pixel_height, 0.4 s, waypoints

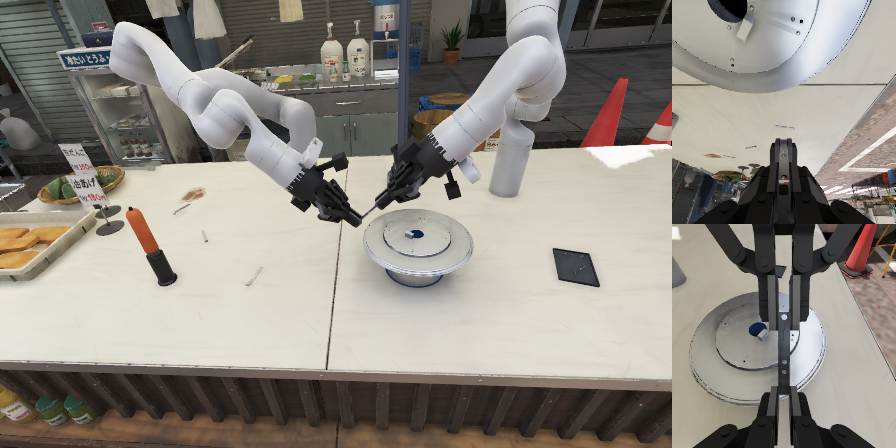R 2 385 573, 71 70 -6, -11 3 -99, 8. L 76 339 564, -69 71 9, -11 3 -99, 8. Camera 574, -4 58 82, 100 8 0

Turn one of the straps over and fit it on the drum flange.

R350215189500500500492 L386196235500500500514
